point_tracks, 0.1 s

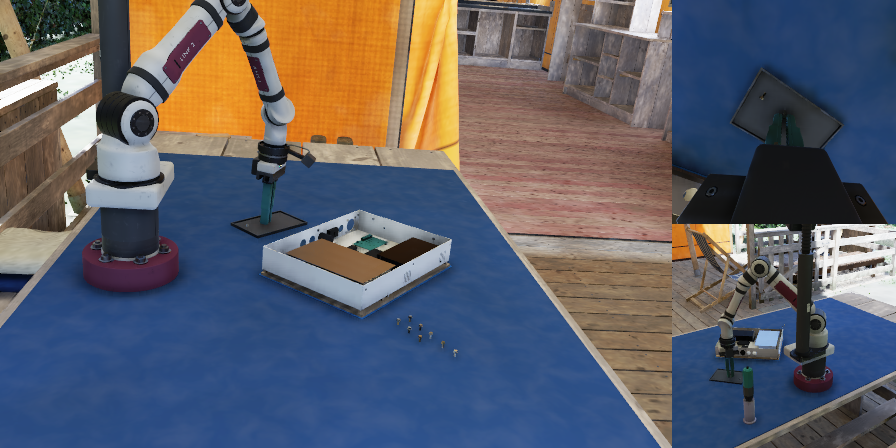R -158 -14 1535, -14 92 36, 27 -32 91, 6. Camera 557, 8 -93 -35
0: (270.7, 166.1, 1.491)
1: (262.9, 218.4, 1.523)
2: (267.1, 214.9, 1.547)

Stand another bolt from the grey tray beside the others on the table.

0: (270.7, 159.2, 1.477)
1: (262.7, 211.8, 1.510)
2: (267.3, 208.6, 1.532)
